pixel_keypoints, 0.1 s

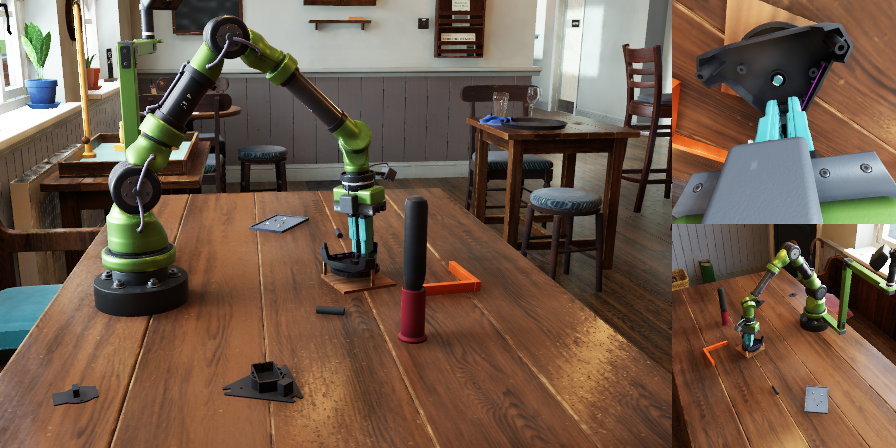R 54 44 1479, 8 96 27, -80 -11 59, 11. Camera 489, 0 -97 -26

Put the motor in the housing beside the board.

R524445501531532502521529499
